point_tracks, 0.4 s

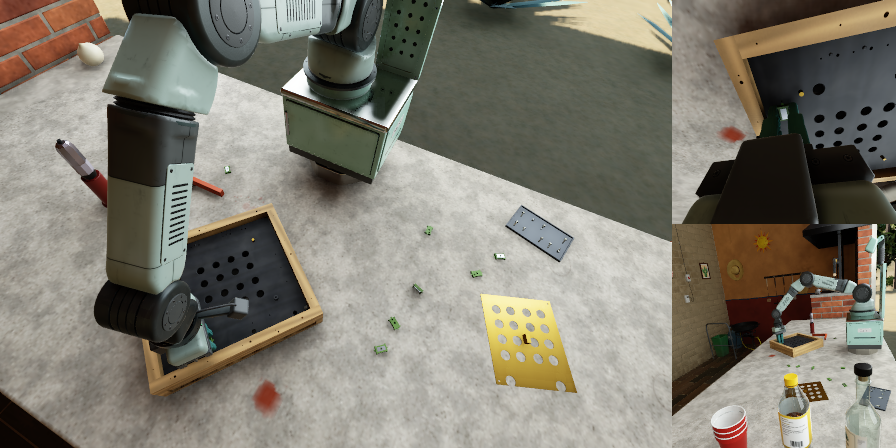R -236 212 545, -6 53 85, -44 -78 45, 15. Camera 644, 6 -54 -84
0: (178.4, 324.5, 0.443)
1: (206.0, 350.4, 0.537)
2: (201.2, 331.7, 0.553)

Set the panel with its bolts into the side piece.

0: (180.0, 326.1, 0.446)
1: (205.6, 346.7, 0.544)
2: (202.8, 336.1, 0.552)
